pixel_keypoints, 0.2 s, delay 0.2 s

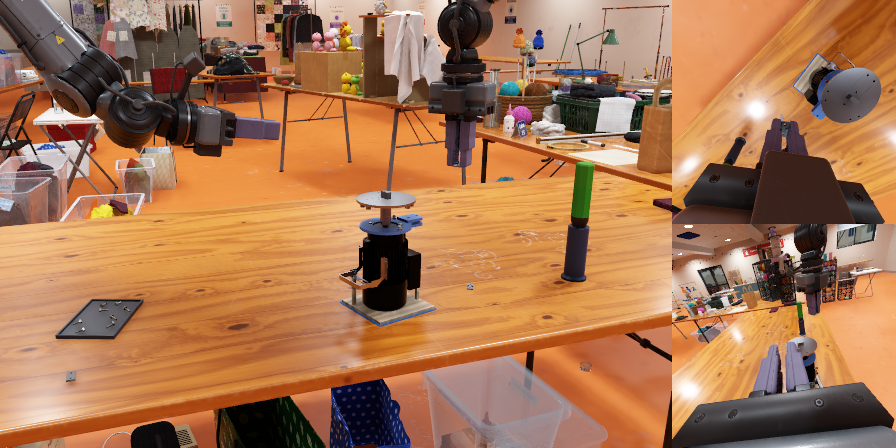R -104 -148 1017, 88 1 47, 45 25 -86, 12. L 202 -107 1064, 1 96 29, -85 -14 51, 11. Base. Camera 1236, -1 -96 -29

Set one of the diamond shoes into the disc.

R358349500429356500437360500 L580309504572418501583420508 B500500500
